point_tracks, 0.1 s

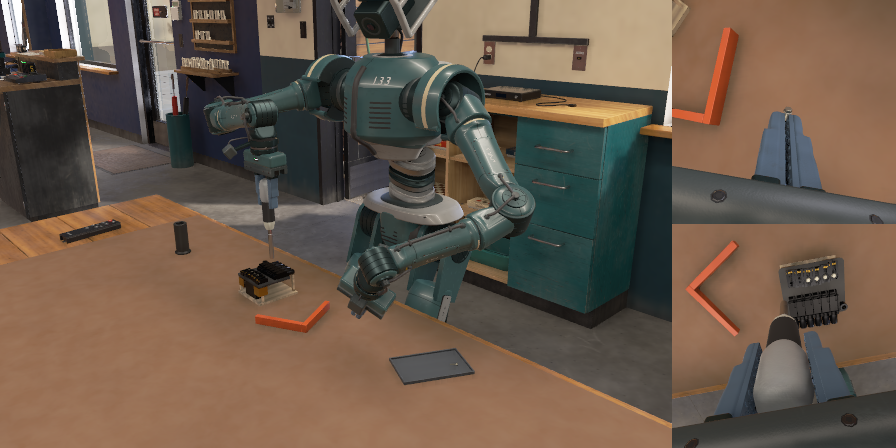R -162 -54 1568, 3 94 33, -65 -23 72, 35. L 48 188 1431, -15 52 84, 82 54 -19, 2. Base. Camera 722, -3 -94 -33
0: (263.3, 150.8, 1.529)
1: (273.5, 202.8, 1.549)
2: (260.2, 198.1, 1.588)
10: (367.8, 285.8, 1.330)
11: (361.4, 313.0, 1.429)
12: (353.1, 307.3, 1.433)
base: (0.000, 0.000, 0.000)

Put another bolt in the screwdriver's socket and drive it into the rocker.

0: (267.0, 148.2, 1.519)
1: (273.0, 199.0, 1.551)
2: (268.0, 197.3, 1.566)
10: (357.8, 283.9, 1.345)
11: (350.7, 305.0, 1.451)
12: (342.8, 300.5, 1.452)
